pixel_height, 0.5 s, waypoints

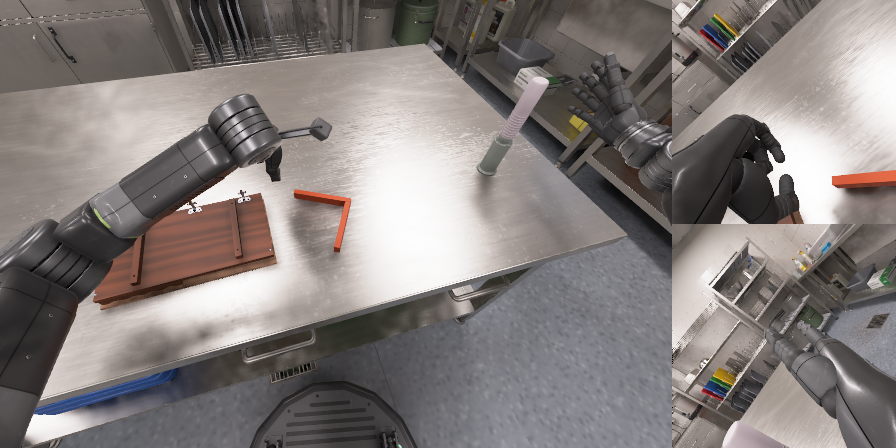R 459 286 532, -81 0 59, 59 0 81, 49, tips 69 88 87, 34 146 93, 5 157 97, -23 148 93, -49 124 82. L -123 406 429, -2 99 10, 19 11 -98, 6, tips 17 -32 107, 18 -62 108, 6 -43 74, -10 -40 66, -22 -39 60. Base. Camera 489, 1 82 58, 100 -1 0

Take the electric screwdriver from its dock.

R561088204500501500499t500500500i500500500m500500500l500500500 L275168084500500500501t500501500i500500500m500500500r500499499l500500500 B500500500
